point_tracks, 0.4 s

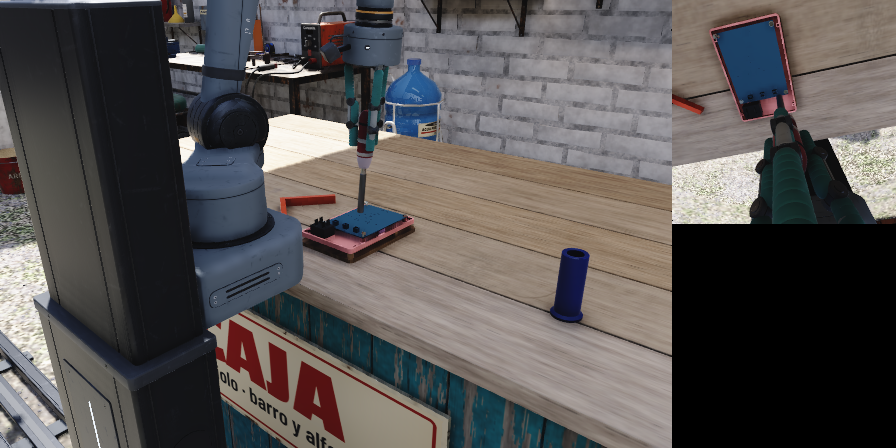R 55 -154 1048, -4 91 41, 98 13 -18, 30. Base. Camera 1242, -2 -92 -38
0: (369.4, 71.9, 0.998)
1: (351.5, 137.4, 1.052)
2: (378.4, 140.2, 1.043)
base: (0.000, 0.000, 0.000)

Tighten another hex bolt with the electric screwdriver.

0: (367.6, 81.2, 0.998)
1: (361.3, 147.8, 1.047)
2: (372.4, 148.4, 1.043)
